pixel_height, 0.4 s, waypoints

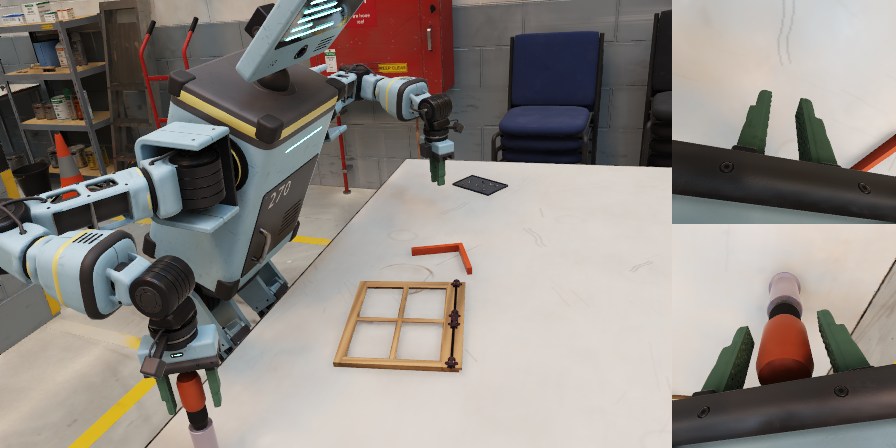R -294 620 740, 0 100 0, -99 0 -11, 60. L 220 642 1621, -1 100 1, 36 1 -93, 24. Base. Camera 755, -5 42 91, 99 11 0

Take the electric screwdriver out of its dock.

R195405125500499500500 L437179111 B499500500
